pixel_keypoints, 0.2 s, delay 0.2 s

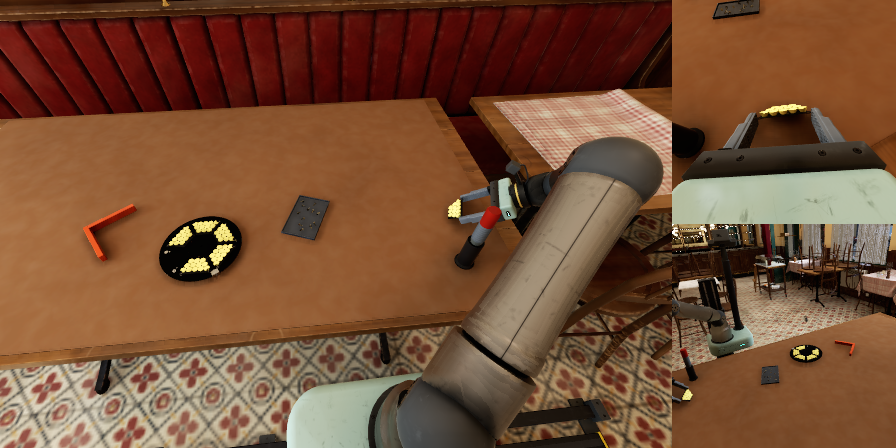R 361 -43 840, -75 21 62, 29 -73 61, 77. Base. Camera 652, 0 -64 -77

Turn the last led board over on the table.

R674450487630495506630462500 B500500500
